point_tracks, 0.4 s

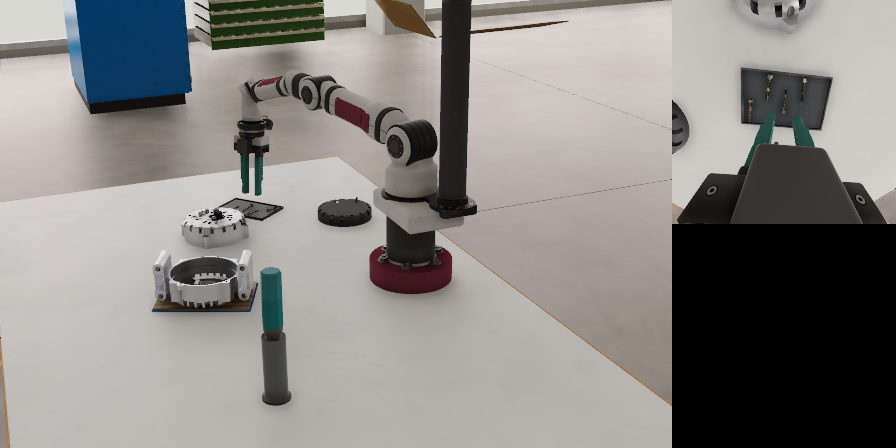R -210 -86 2308, -2 96 29, -87 -16 47, 26. Camera 1561, -2 -93 -36
0: (250.6, 141.4, 2.273)
1: (258.5, 189.9, 2.297)
2: (243.2, 187.2, 2.319)

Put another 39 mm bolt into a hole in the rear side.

0: (251.0, 143.0, 2.275)
1: (256.6, 191.1, 2.302)
2: (245.7, 189.1, 2.318)
